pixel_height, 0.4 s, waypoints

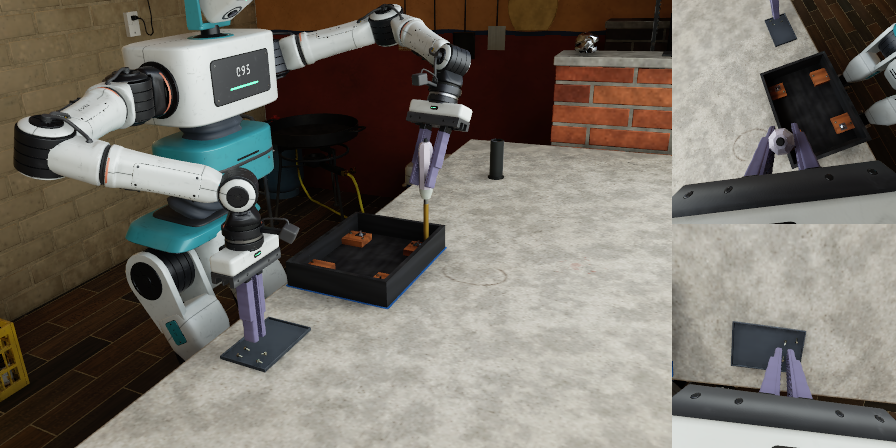R -173 591 981, 0 100 0, -50 0 -86, 9. L 159 447 1322, -29 90 -32, -75 0 67, 28. Base. Camera 637, -2 38 93, 100 5 0

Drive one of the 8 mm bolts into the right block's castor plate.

R254331046500500500501 L421181186500500500472 B500500500
